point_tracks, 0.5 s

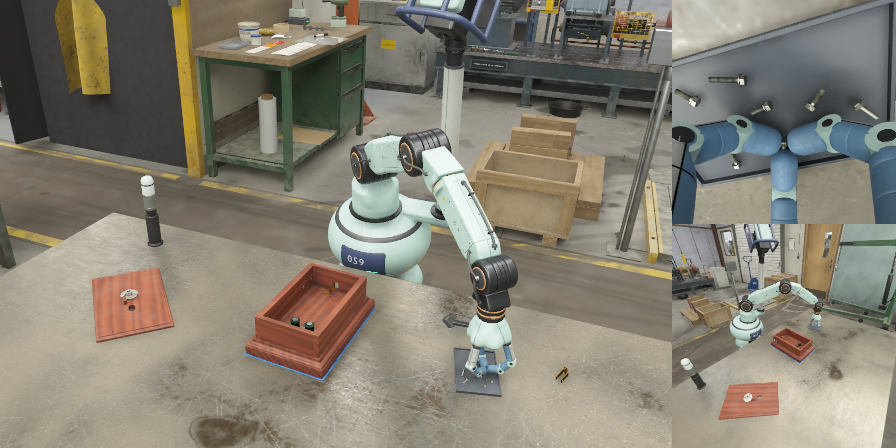R 338 332 1357, 4 90 42, 80 -29 53, 6, tips 0 -11 133, 10 6 132, -9 5 130. Base. Camera 907, 2 -89 -45
0: (488.6, 326.1, 1.306)
1: (481.3, 372.8, 1.350)
2: (488.9, 368.0, 1.363)
3: (0.000, -0.011, 0.133)
4: (0.010, 0.006, 0.132)
5: (-0.009, 0.005, 0.130)
base: (0.000, 0.000, 0.000)

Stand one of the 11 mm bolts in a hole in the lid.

0: (488.2, 327.9, 1.308)
1: (481.4, 374.0, 1.354)
2: (487.8, 370.0, 1.365)
4: (0.006, 0.003, 0.132)
5: (-0.006, 0.004, 0.133)
